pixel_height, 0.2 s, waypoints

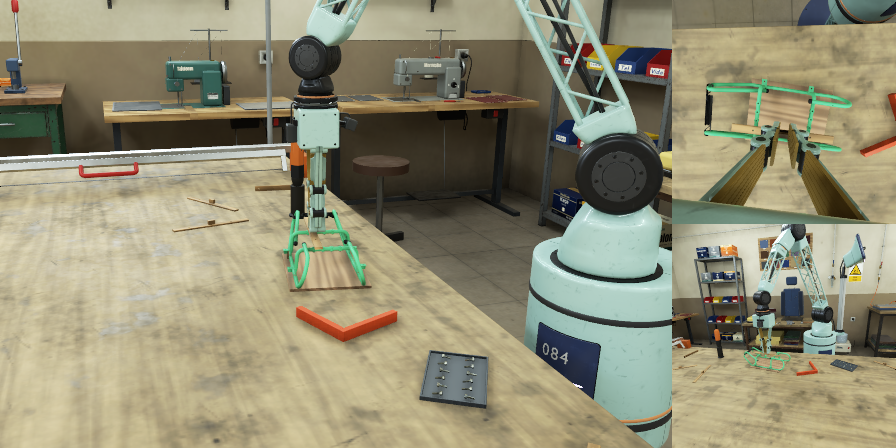R -36 432 1413, 1 100 0, 15 -1 -99, 17. Base. Camera 547, 0 30 95, 100 -1 0

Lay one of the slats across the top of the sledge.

R315221110500500500493 B500500500
